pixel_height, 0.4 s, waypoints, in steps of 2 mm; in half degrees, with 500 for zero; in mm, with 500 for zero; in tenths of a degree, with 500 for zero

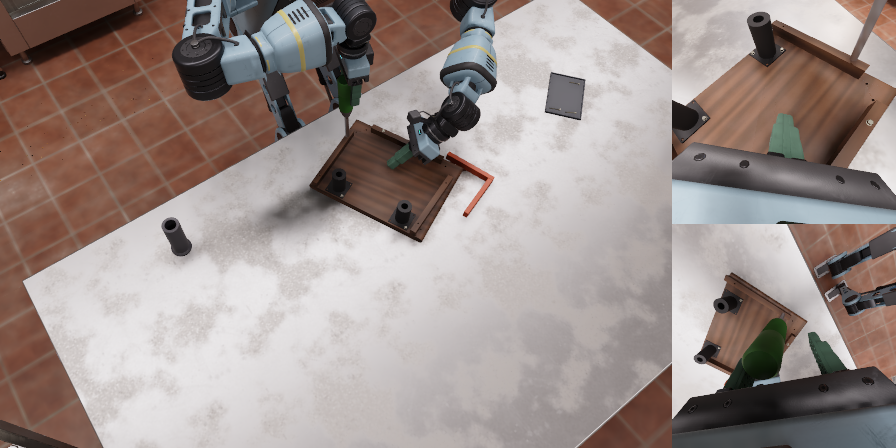R 40 990 899, 0 100 1, -27 -1 96, 66. L 151 1169 819, -69 69 -21, -4 25 97, 0. Base. Camera 1961, 1 88 48, 100 -1 0

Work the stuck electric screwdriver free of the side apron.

R350088485501559500500 L392165387503500497501 B500500500
